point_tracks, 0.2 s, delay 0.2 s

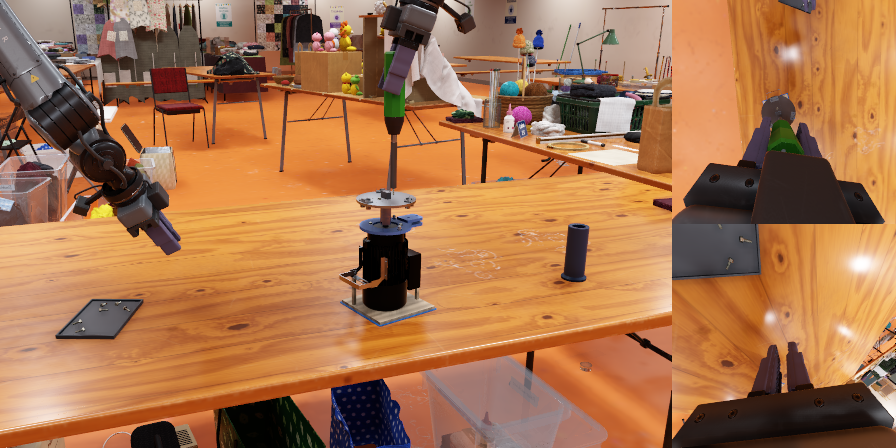R -289 32 1136, 37 66 66, -20 -63 75, 13. L 88 -226 1056, -33 91 24, -9 -28 96, 37. Base. Camera 1236, -1 -96 -29
0: (129.9, 193.9, 1.057)
1: (169.6, 247.5, 1.123)
2: (169.4, 235.0, 1.148)
10: (416.0, 10.1, 1.028)
11: (386.6, 82.2, 1.083)
12: (392.5, 84.9, 1.029)
base: (0.000, 0.000, 0.000)

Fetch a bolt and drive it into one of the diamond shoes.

0: (119.5, 195.8, 1.064)
1: (157.0, 251.4, 1.127)
2: (152.5, 241.9, 1.152)
10: (416.2, 9.4, 1.027)
11: (388.7, 82.4, 1.065)
12: (390.8, 83.3, 1.046)
